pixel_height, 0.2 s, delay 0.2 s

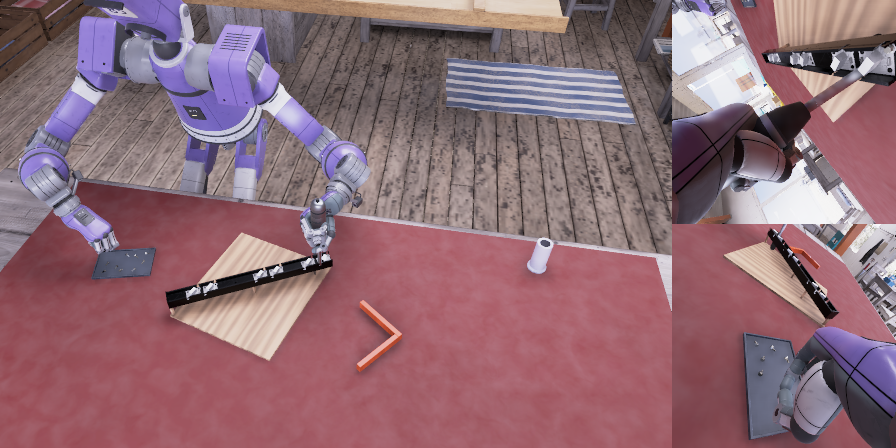R -602 1041 975, -1 100 1, 88 1 -48, 0, tips 18 39 106, 19 51 108, 7 45 65, -10 42 57. L -36 913 847, 15 21 -97, 98 -17 12, 0, tips 37 -65 102, 20 -35 72, 6 -34 71, -9 -30 67. Base. Camera 1082, 0 70 72, 100 1 0

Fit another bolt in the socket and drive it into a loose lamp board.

R106247046497497502500t500504498i501496498m500500500r500499500 L321249170499500500500t497493495i502492482m500492485r500488483
